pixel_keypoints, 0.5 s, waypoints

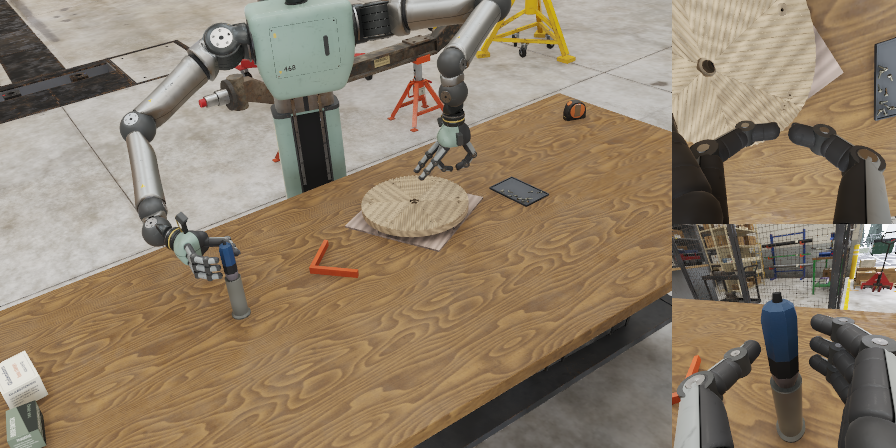R -262 83 1562, 82 27 -50, -57 50 -66, 48, tips 0 -33 144, 23 34 146, 0 33 146, -23 33 146. L 334 -152 1868, 11 84 54, 97 -20 11, 7, tips 0 13 129, 23 -102 129, 0 -11 131, -23 -103 129. Base. Camera 1801, -11 -84 -53

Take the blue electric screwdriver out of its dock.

R355530499401540500380564497t500494502i500499501m500500501r500501501 L616361500620417500614420500t500500500i500499500m500500500r500500500 B500500500
